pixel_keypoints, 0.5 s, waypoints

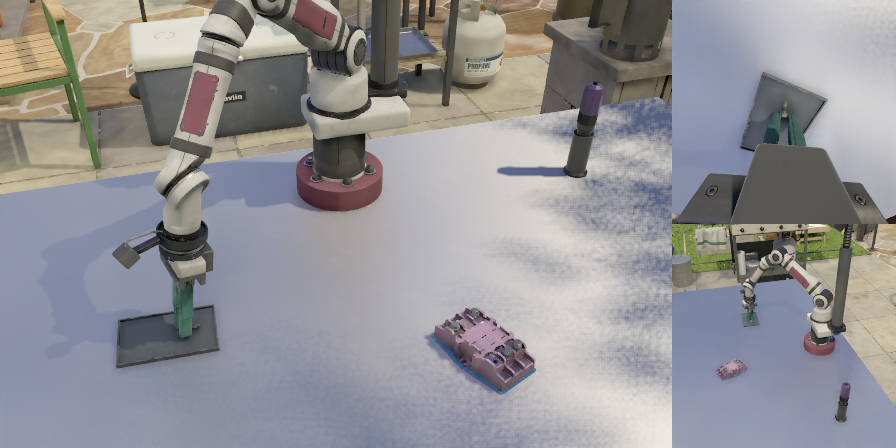R -230 150 1015, -11 84 53, 51 51 -69, 11. Camera 744, -1 -80 -59

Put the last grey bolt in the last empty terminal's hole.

R347536487345626486351643489
